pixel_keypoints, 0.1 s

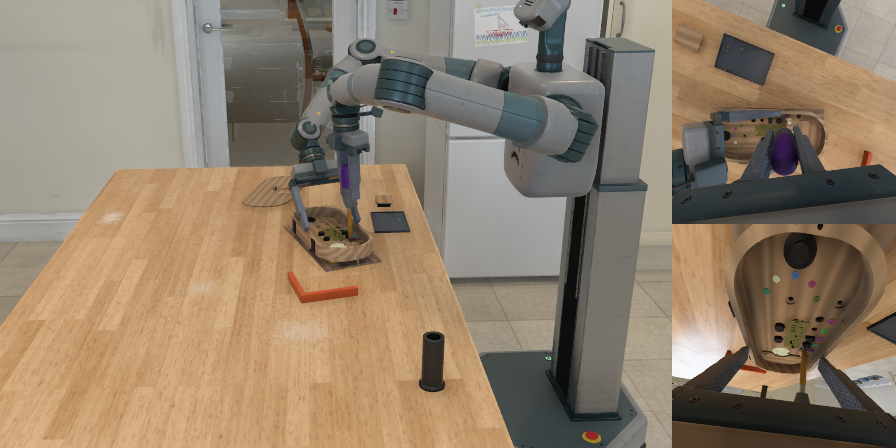R -11 -6 2042, 27 89 -36, 93 -14 34, 128. L 35 -79 2006, 6 92 39, 53 30 -80, 34. Base. Camera 1562, -1 -93 -36

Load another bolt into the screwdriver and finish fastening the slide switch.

R482434500 L511384499519455501509448497 B500500500
